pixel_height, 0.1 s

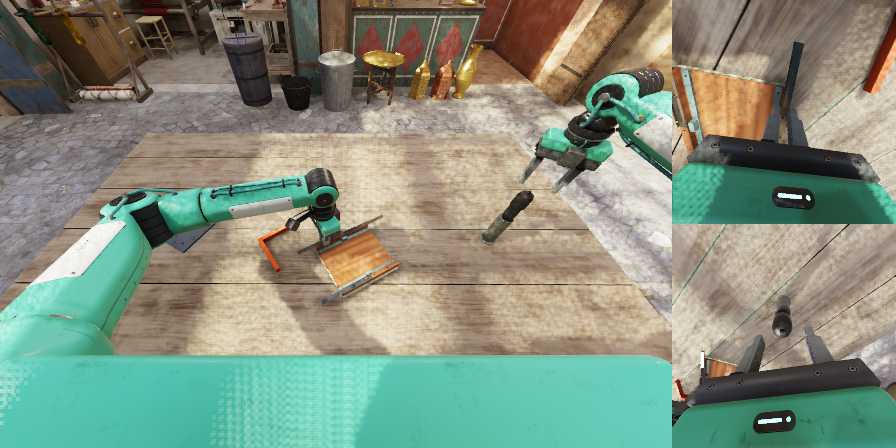R 500 392 432, 0 100 0, 86 0 -50, 60. L -35 584 395, 0 100 -1, -49 1 87, 12. Base. Head 0 52. Camera 638, 0 79 61, 100 0 0

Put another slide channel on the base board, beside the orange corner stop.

L323239051500500501489 B500500500 E500500
